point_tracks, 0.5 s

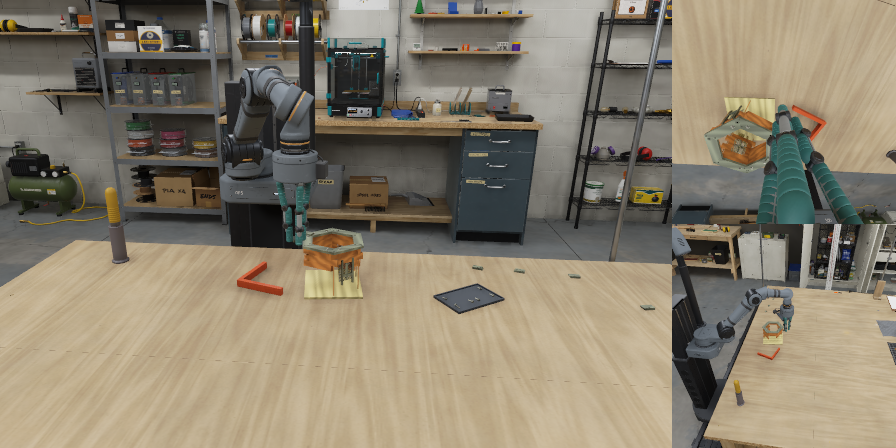R -90 30 1169, -1 94 33, -67 24 -70, 20. Base. Camera 595, 0 -94 -33
0: (295.0, 185.7, 1.129)
1: (302.1, 233.6, 1.182)
2: (289.8, 238.0, 1.155)
base: (0.000, 0.000, 0.000)

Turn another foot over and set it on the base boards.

0: (332.0, 189.0, 1.157)
1: (337.8, 236.4, 1.206)
2: (325.8, 239.1, 1.188)
